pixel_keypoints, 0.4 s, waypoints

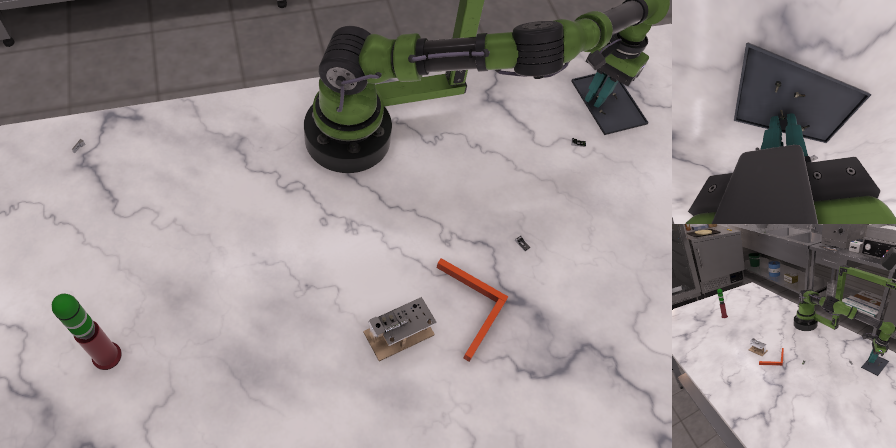R 527 -257 1399, -11 60 80, 74 58 -33, 11. Camera 1096, 0 -50 -86

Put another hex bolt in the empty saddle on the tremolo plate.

R783239500753305499762313502
